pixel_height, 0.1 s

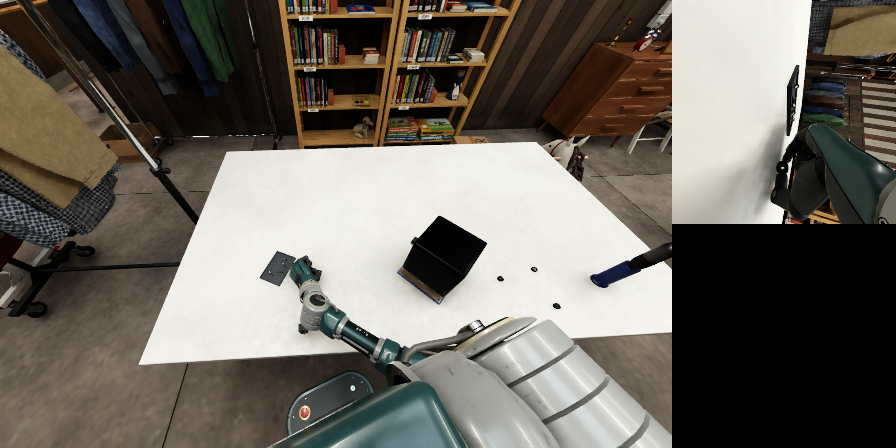R -86 705 362, 34 57 75, -89 -7 46, 6, tips 18 30 106, 18 59 108, 6 44 72, -10 40 64, -21 39 58. Base. Head -22 52. Camera 713, 0 79 61, 100 0 0

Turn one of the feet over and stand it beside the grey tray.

R311265009498500501496t500503499i500498499m500500499r500501498l500500499 E500500
